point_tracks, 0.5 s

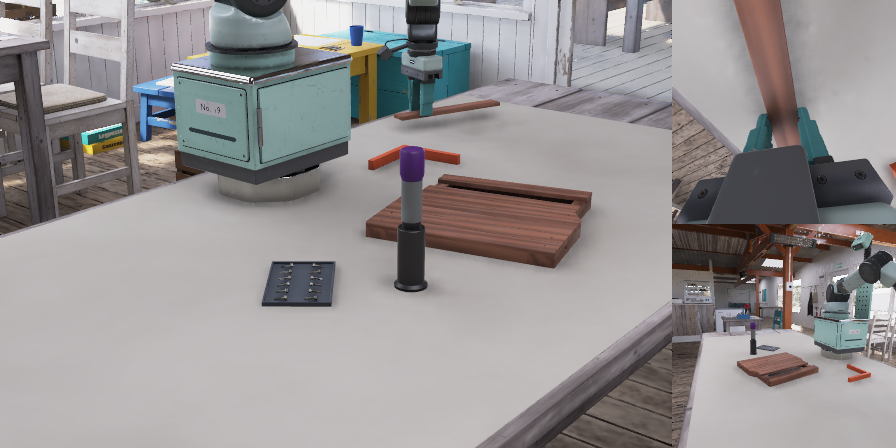R 191 -260 2276, 1 94 35, 48 30 -82, 34. Camera 583, -1 -94 -34
0: (420.9, 54.1, 2.235)
1: (413.2, 104.8, 2.299)
2: (426.5, 109.7, 2.254)

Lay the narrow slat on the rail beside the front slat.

0: (429.2, 49.4, 2.173)
1: (425.8, 103.2, 2.223)
2: (430.3, 105.1, 2.205)
